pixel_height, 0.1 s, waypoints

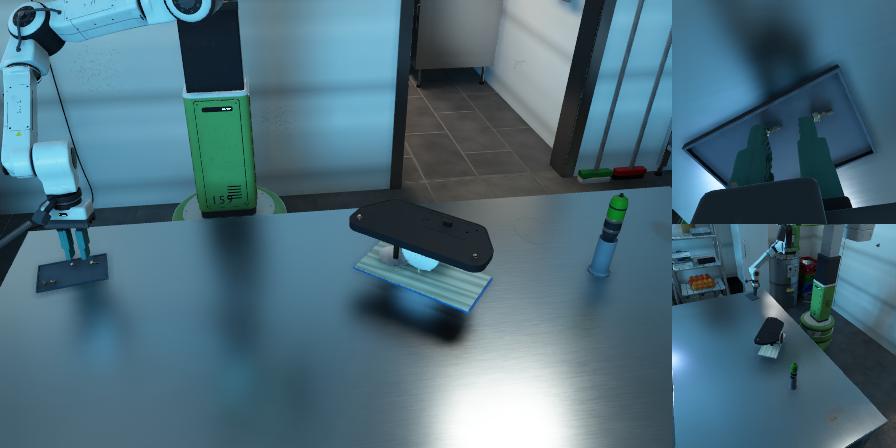R -579 808 1109, 1 99 -10, 100 -1 0, 23. Base. Camera 844, 0 55 84, 100 0 0

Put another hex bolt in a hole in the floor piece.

R075253033503500501500 B500500500
